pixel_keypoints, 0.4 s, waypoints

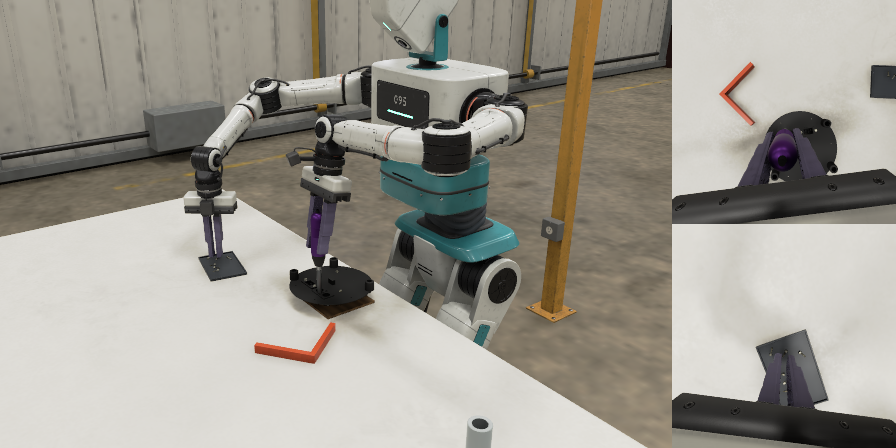R -323 75 1745, 2 92 38, 100 1 -9, 10. L -41 47 1445, -14 95 28, -56 -30 77, 33. Base. Camera 751, -2 -93 -38

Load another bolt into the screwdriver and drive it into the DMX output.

R375478500372540500386540500 L488458502476531499486540505 B500500500
